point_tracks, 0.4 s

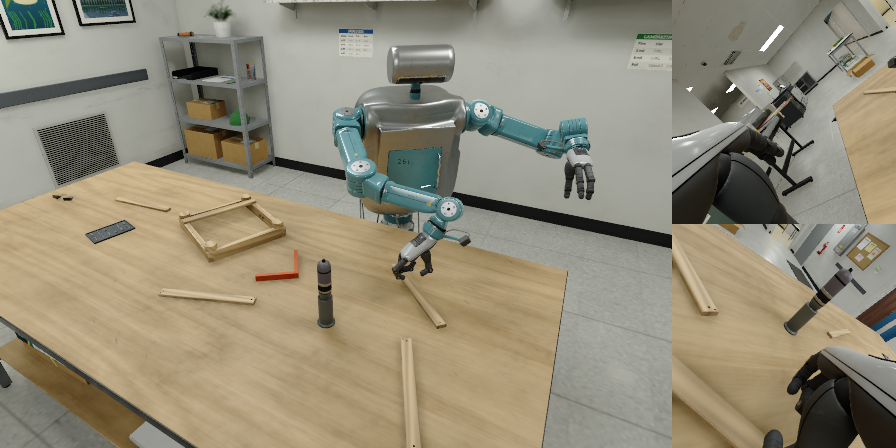R 216 154 1155, 2 87 49, -96 15 -23, 29, tips 16 16 107, 16 77 108, 6 44 74. L 670 -82 1141, -6 100 8, 17 -7 98, 96, tips 15 12 123, 21 -106 124, 4 -106 125. Base. Camera 761, -2 -87 -49
0: (414.3, 241.2, 1.096)
1: (419.1, 275.6, 1.161)
2: (403.2, 278.8, 1.150)
3: (0.016, 0.016, 0.107)
4: (0.016, 0.077, 0.108)
5: (0.006, 0.044, 0.074)
10: (578.6, 150.4, 1.132)
11: (566.1, 193.6, 1.198)
12: (583.0, 193.6, 1.084)
13: (0.015, 0.012, 0.123)
14: (0.021, -0.106, 0.124)
15: (0.004, -0.106, 0.125)
base: (0.000, 0.000, 0.000)

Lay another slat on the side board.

0: (414.0, 241.0, 1.097)
1: (418.8, 275.4, 1.161)
2: (403.0, 278.6, 1.150)
10: (578.2, 150.1, 1.132)
11: (565.8, 193.4, 1.198)
12: (582.6, 193.3, 1.084)
base: (0.005, 0.006, -0.003)
